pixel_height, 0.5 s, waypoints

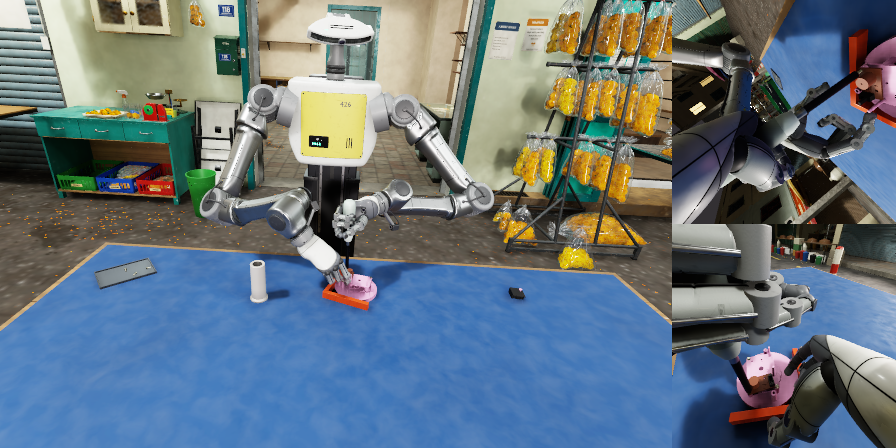R 28 573 880, 28 86 43, 68 14 -72, 43, tips 12 10 131, 16 91 132, 7 47 80, -11 44 71. L 42 438 863, -28 11 -95, 94 -15 -30, 0, tips 18 -47 133, 18 -60 134, 7 -42 81, -10 -39 76. Base. Camera 628, 2 43 90, 100 -5 0

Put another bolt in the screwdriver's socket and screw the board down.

R335273055500500500501t500500499i500500499m500500500r500500499 L344231197501499501500t500497499i501504500m501499496r500497493 B500500500
